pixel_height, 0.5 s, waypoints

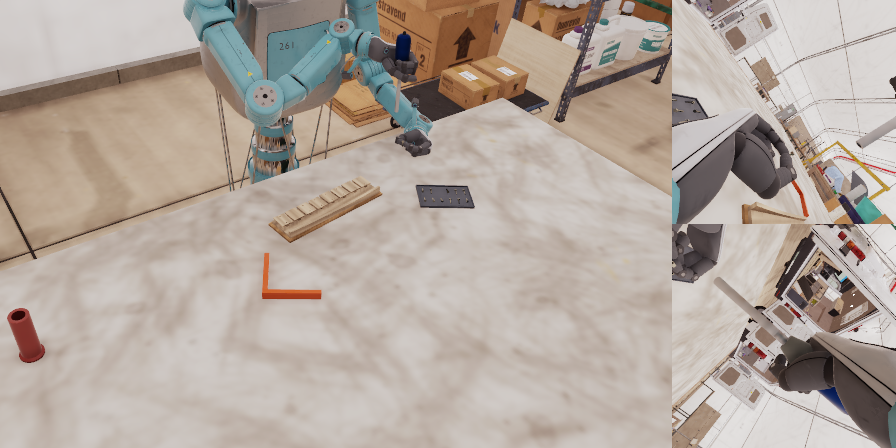R 226 715 1440, 35 4 -93, 94 1 35, 0, tips 37 65 102, 19 34 74, 5 33 73. L 231 932 1460, -74 -24 -63, -65 2 76, 0, tips 18 -39 106, 19 -51 108, 6 -43 70. Base. Camera 1060, 4 64 77, 100 -6 0

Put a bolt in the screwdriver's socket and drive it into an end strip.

R413079335501496501500t497507496i502512482m500510482 L401145128500504500500t500499500i500500500m500500500
